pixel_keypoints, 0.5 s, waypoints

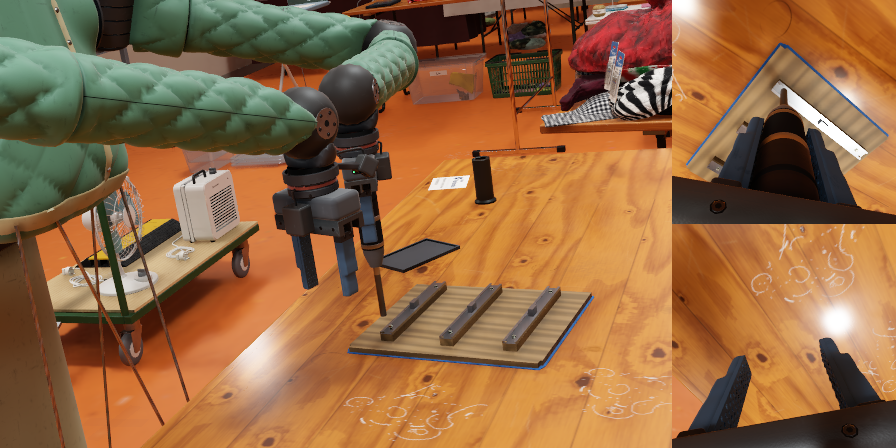R -9 74 1279, 16 95 29, 73 8 -68, 60. L 51 9 1511, 16 94 29, 4 -30 95, 35. Camera 635, -15 -95 -29

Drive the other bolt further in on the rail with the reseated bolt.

R477451500 L526401502537511491536518513
